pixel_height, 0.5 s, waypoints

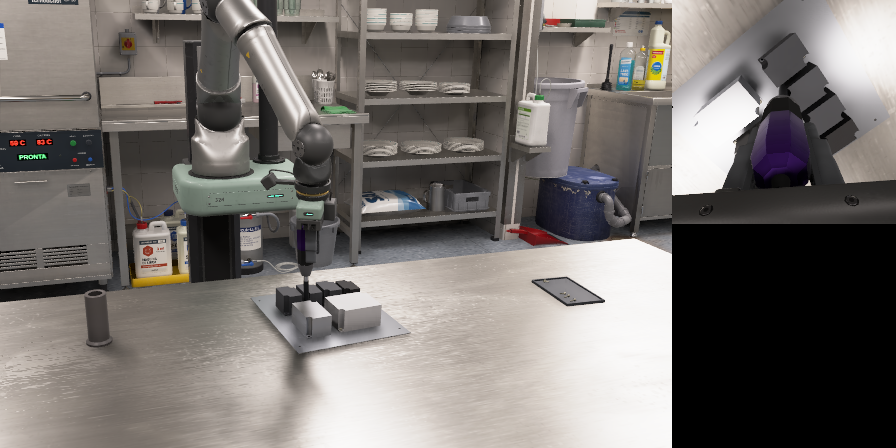R -39 448 1295, 0 99 13, 11 -13 99, 31. Base. Camera 595, 0 29 96, 100 -2 0

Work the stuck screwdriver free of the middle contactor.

R312249151501500501469 B500500500
